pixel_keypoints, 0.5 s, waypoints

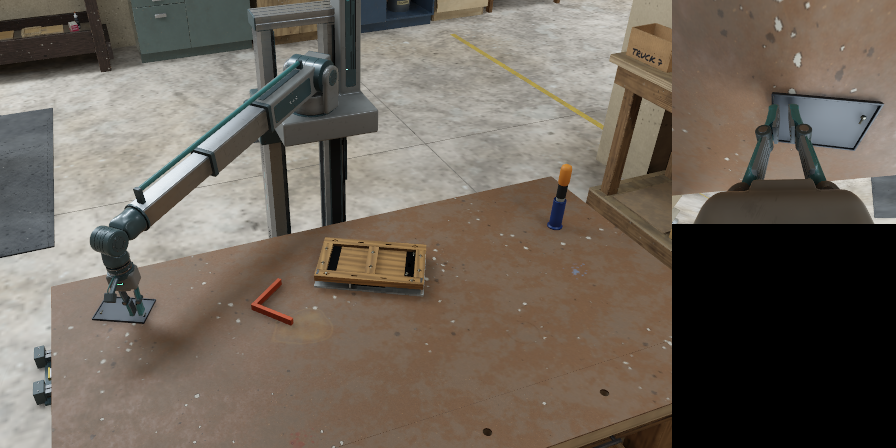R -539 229 1759, 13 82 56, -99 9 10, 11. Base. Camera 1209, -2 -83 -56

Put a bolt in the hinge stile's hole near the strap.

R264565501276616503264616501 B500500500
